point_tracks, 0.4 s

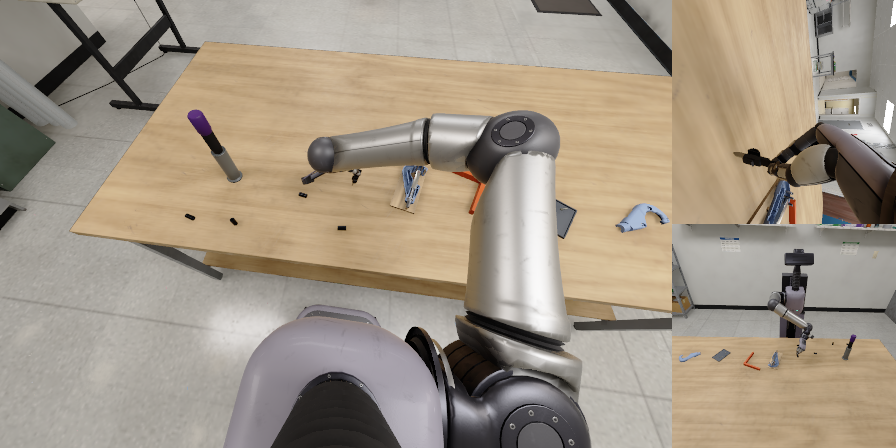R 62 -149 629, 50 41 77, 8 -90 43, 0, tips 13 34 105, 14 43 106, 5 37 56, -9 35 50. Base. Head 8 64. Camera 569, 0 -44 -90
0: (335.9, 140.1, 0.537)
1: (356.8, 172.6, 0.625)
2: (357.1, 166.9, 0.633)
3: (0.013, 0.034, 0.105)
4: (0.014, 0.043, 0.106)
5: (0.005, 0.037, 0.056)
6: (-0.009, 0.035, 0.050)
base: (0.000, 0.000, 0.000)
head: (0.138, 1.118)

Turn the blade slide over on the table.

0: (320.4, 148.7, 0.566)
1: (355.6, 172.5, 0.624)
2: (355.9, 166.8, 0.633)
3: (0.014, 0.042, 0.102)
4: (0.015, 0.037, 0.103)
